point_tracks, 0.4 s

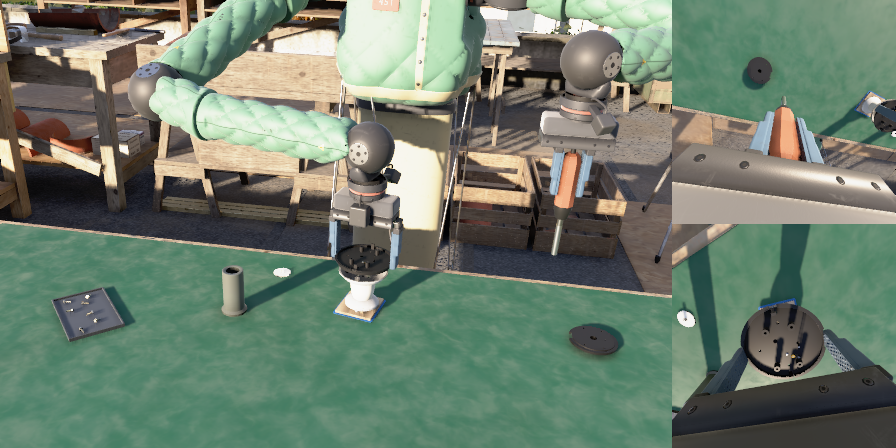R 53 58 1191, -2 91 42, 92 18 -34, 104. L 382 -61 1069, -2 91 42, -98 -10 16, 29. Base. Camera 668, 3 -91 -42
0: (366.0, 194.3, 1.140)
1: (332.7, 248.1, 1.212)
2: (395.5, 261.2, 1.170)
10: (579.3, 115.6, 1.018)
11: (550.7, 185.1, 1.073)
12: (581.2, 187.7, 1.065)
base: (0.000, 0.000, 0.000)

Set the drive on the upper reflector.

0: (365.9, 199.4, 1.145)
1: (335.0, 253.3, 1.215)
2: (392.7, 265.4, 1.176)
10: (579.2, 115.0, 1.018)
11: (559.6, 185.2, 1.070)
12: (572.1, 186.3, 1.067)
